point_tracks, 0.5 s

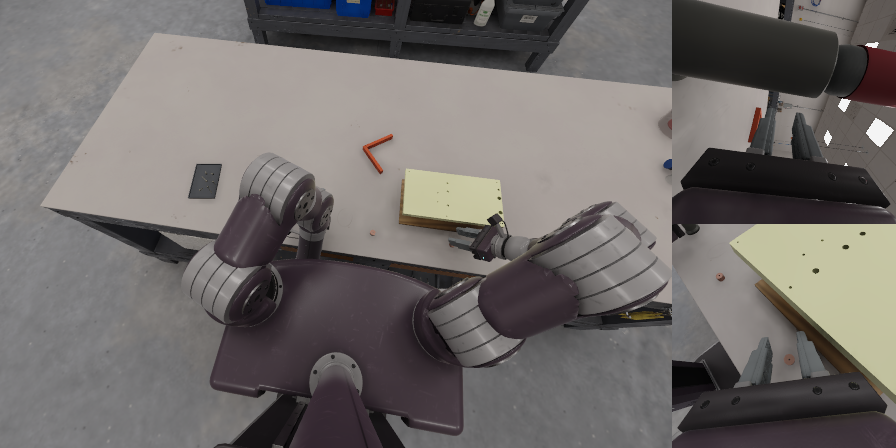R 381 40 865, -53 -15 83, 66 -69 30, 36. L -50 -96 903, 15 -91 38, 0 -39 -92, 26. Base. Camera 874, 0 -40 -92
0: (495.0, 243.9, 0.765)
1: (451.5, 242.2, 0.856)
2: (460.9, 229.5, 0.873)
10: (313.2, 227.2, 0.857)
11: (319.4, 190.1, 0.881)
12: (320.1, 196.9, 0.924)
base: (0.000, 0.000, 0.000)

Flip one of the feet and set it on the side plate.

0: (492.0, 246.5, 0.781)
1: (449.7, 243.6, 0.873)
2: (459.4, 231.6, 0.889)
10: (313.1, 227.2, 0.857)
11: (319.4, 190.1, 0.881)
12: (320.0, 196.9, 0.924)
